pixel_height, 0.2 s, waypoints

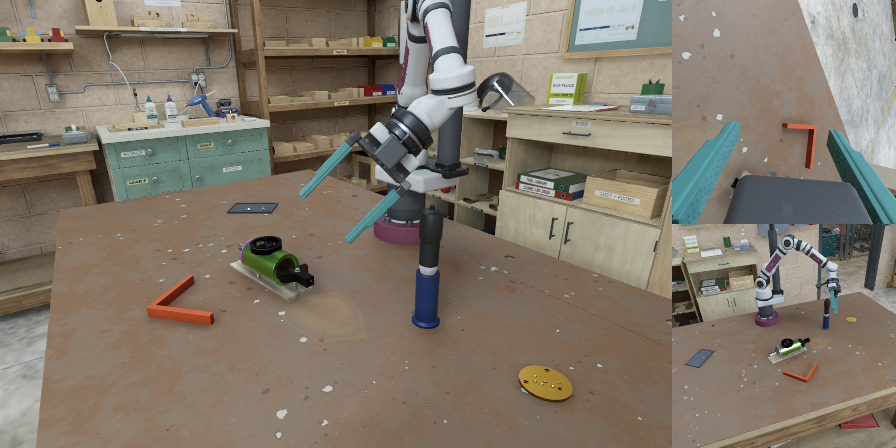R -15 186 548, -72 67 -16, -69 -70 17, 80. Camera 408, -1 35 94, 100 3 0

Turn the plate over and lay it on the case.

R367226222530450535500
